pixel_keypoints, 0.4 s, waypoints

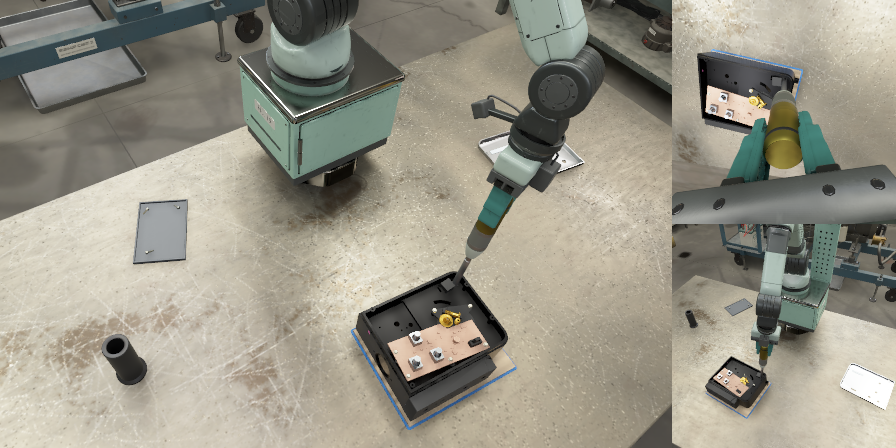R 243 -21 765, -15 68 72, 63 -50 60, 32. Camera 829, 8 -60 -80

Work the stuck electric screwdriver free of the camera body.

R692385501655482513661472488
